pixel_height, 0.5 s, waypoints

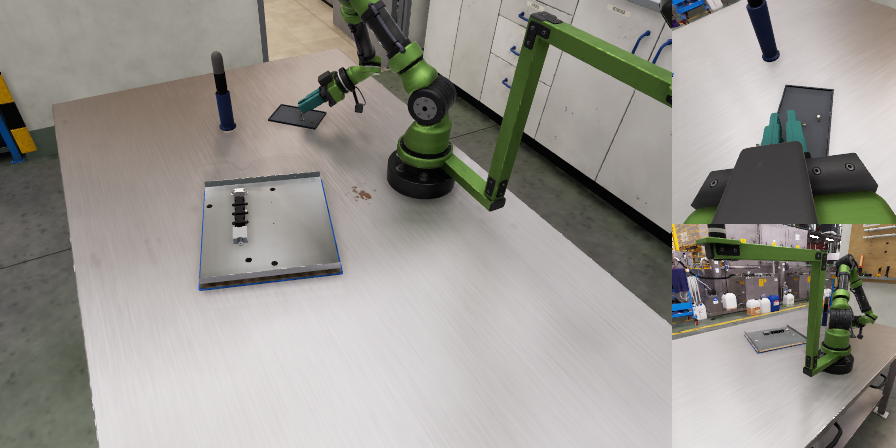R -88 700 1270, -84 54 -3, -3 1 100, 11. Camera 752, 0 67 74, 100 0 0

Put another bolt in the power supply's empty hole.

R303114023501500500500
